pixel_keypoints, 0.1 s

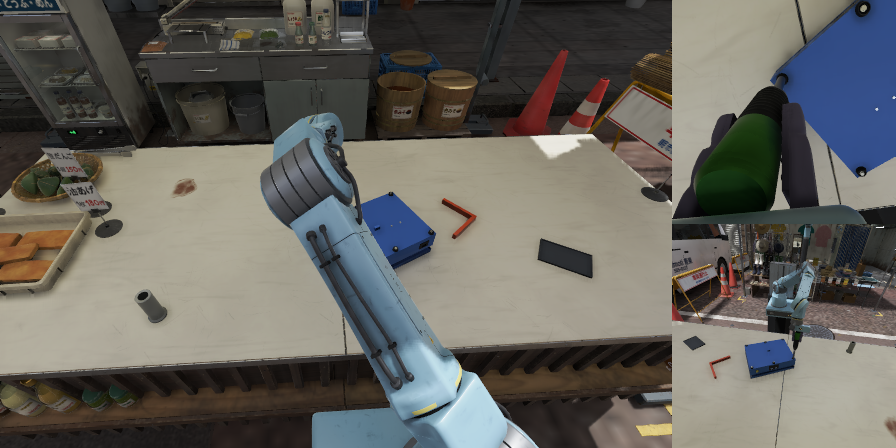R -29 -119 887, 1 41 91, 100 -1 -1, 30. Base. Camera 801, 0 -70 -72

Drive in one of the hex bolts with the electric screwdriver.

R487399504484437504492437504
